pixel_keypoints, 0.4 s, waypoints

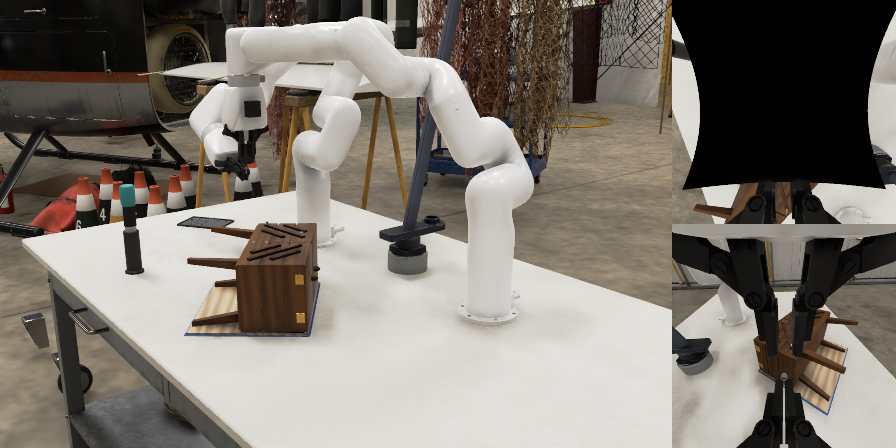R -234 -133 1880, 48 57 -66, -86 16 -49, 2. L -215 -183 1828, 1 96 28, 86 -15 48, 12. Camera 635, -2 -96 -27

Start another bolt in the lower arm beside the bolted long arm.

R387383499408419498402420500 L405313508414386508402388508
